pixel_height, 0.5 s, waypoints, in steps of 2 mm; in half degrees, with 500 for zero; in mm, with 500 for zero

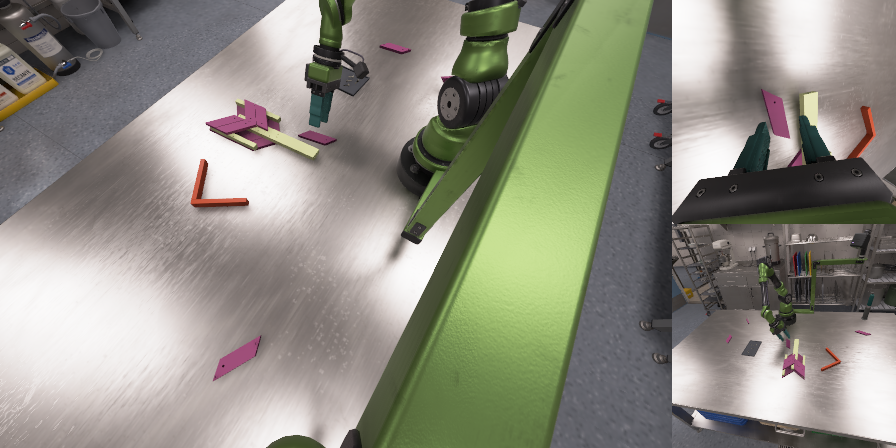R -44 464 500, -20 88 -42, -34 -47 -81, 42. Camera 1282, 0 92 40, 100 0 0

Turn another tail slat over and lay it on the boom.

R317129397549499478500
